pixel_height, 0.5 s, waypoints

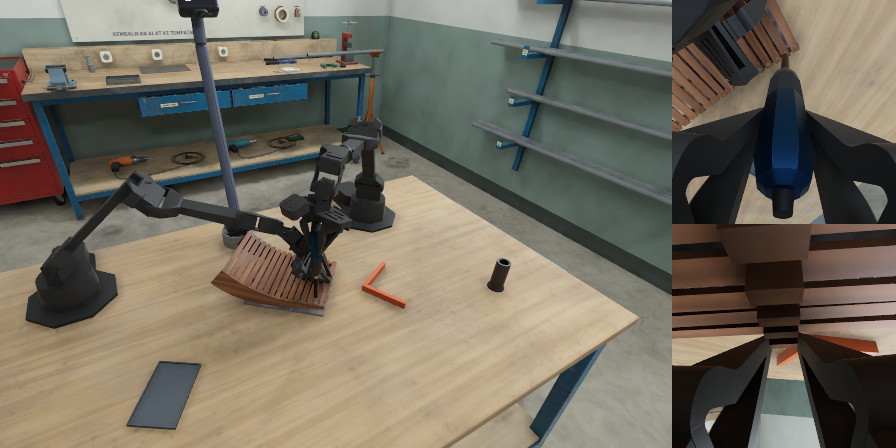R 5 700 805, 69 72 -13, 18 1 98, 17. L -28 536 720, -14 98 -15, 72 0 -70, 27. Camera 751, 2 54 84, 100 -4 0

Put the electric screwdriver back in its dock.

R327277051500500500490 L315247215500500500490
